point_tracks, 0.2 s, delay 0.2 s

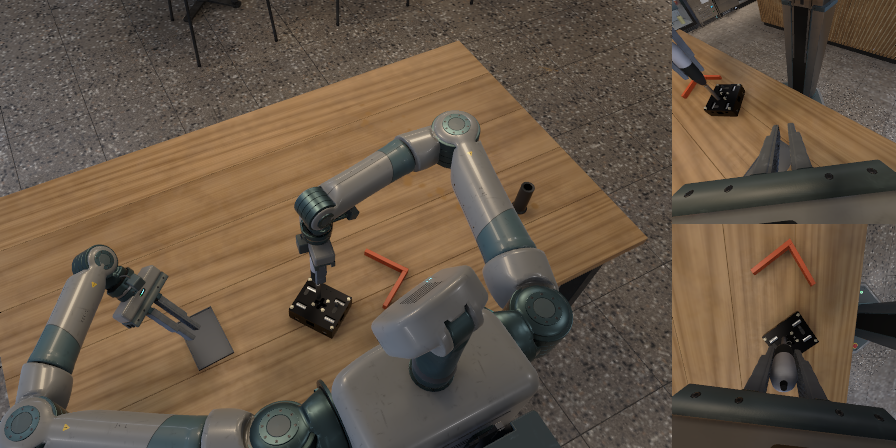R -43 114 1404, -1 56 83, 29 79 -54, 35. L -326 240 1312, 64 61 48, -32 77 -55, 15. Base. Camera 1403, 1 -56 -83
0: (316.2, 243.7, 1.305)
1: (313.9, 261.0, 1.419)
2: (320.2, 279.9, 1.389)
10: (147.7, 300.7, 1.255)
11: (186.3, 336.5, 1.302)
12: (193.5, 322.8, 1.321)
base: (0.000, 0.000, 0.000)

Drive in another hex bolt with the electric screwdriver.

0: (314.3, 241.4, 1.284)
1: (312.6, 261.0, 1.394)
2: (317.8, 276.7, 1.370)
10: (147.7, 300.5, 1.255)
11: (186.2, 336.3, 1.303)
12: (193.4, 322.7, 1.322)
